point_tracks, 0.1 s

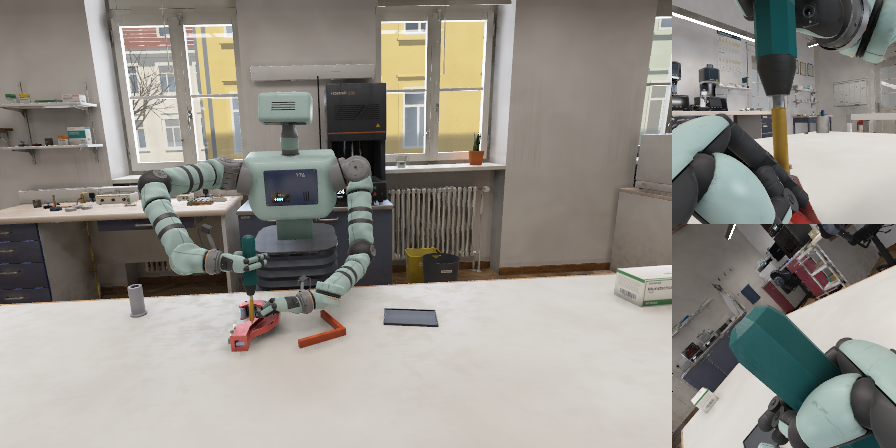R -179 86 1019, 83 -11 54, 55 29 -78, 0, tips 12 43 99, 17 32 101, 4 32 98. L -208 245 1050, -85 50 14, 33 30 90, 0, tips 17 -37 68, 16 -33 102, 5 -37 62. Base. Camera 515, -3 -97 -22
0: (219.5, 264.2, 0.953)
1: (264.1, 255.1, 1.026)
2: (267.3, 257.9, 1.011)
3: (0.012, 0.043, 0.099)
4: (0.017, 0.032, 0.101)
5: (0.004, 0.032, 0.098)
10: (294.5, 293.7, 1.033)
11: (258.5, 315.7, 1.059)
12: (254.7, 315.0, 1.041)
13: (0.017, -0.037, 0.068)
14: (0.016, -0.033, 0.102)
15: (0.005, -0.037, 0.062)
base: (0.000, 0.000, 0.000)

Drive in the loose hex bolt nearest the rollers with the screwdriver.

0: (219.9, 266.4, 0.954)
1: (264.4, 256.8, 1.027)
2: (267.6, 259.6, 1.011)
3: (0.015, 0.060, 0.091)
4: (0.015, 0.018, 0.092)
5: (0.004, 0.034, 0.099)
10: (294.3, 294.4, 1.033)
11: (258.4, 316.5, 1.058)
12: (254.6, 315.8, 1.040)
14: (0.015, -0.034, 0.102)
15: (0.005, -0.037, 0.063)
